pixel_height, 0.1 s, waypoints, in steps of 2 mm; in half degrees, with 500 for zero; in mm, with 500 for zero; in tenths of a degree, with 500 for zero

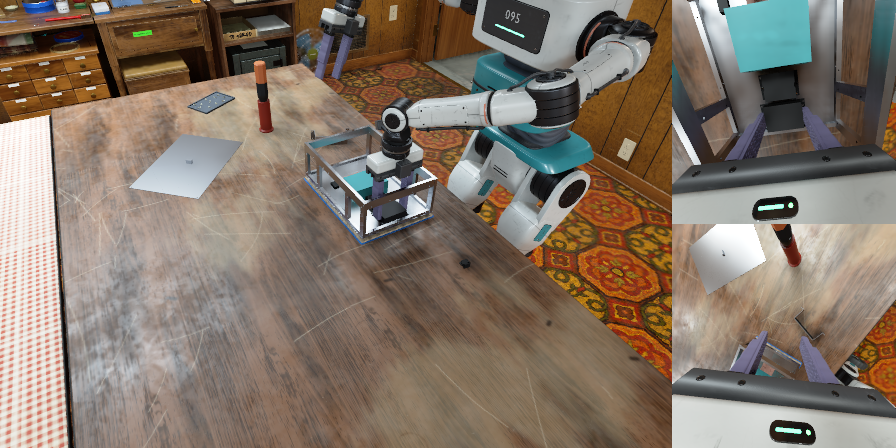R -21 524 1273, -28 95 -13, 65 29 70, 61. L 137 724 909, 0 100 0, 87 0 49, 67. Base. Camera 1522, 0 65 76, 100 0 0

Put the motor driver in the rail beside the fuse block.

R327073499500499500500 L389209397500499500490 B500500500
